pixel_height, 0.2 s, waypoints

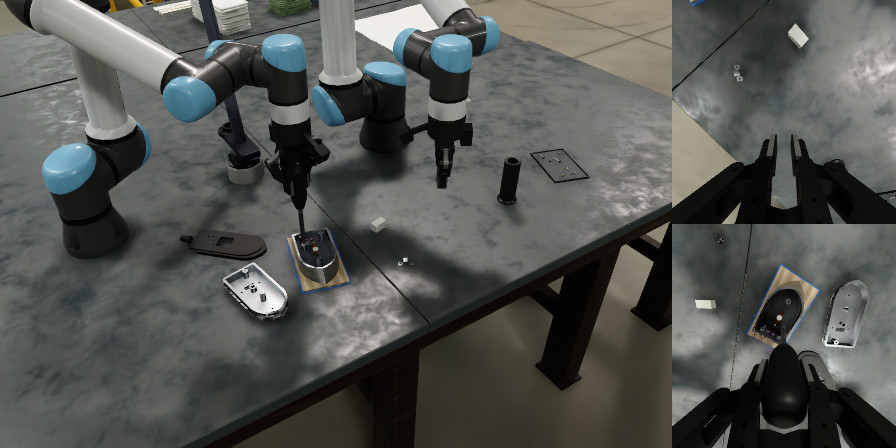R -115 658 984, -1 100 0, -72 -1 -70, 35. L 195 694 1034, 0 100 0, 9 0 100, 16. Camera 865, -3 62 78, 100 5 0

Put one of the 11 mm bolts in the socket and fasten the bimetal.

R297180206499500500465 L441174171
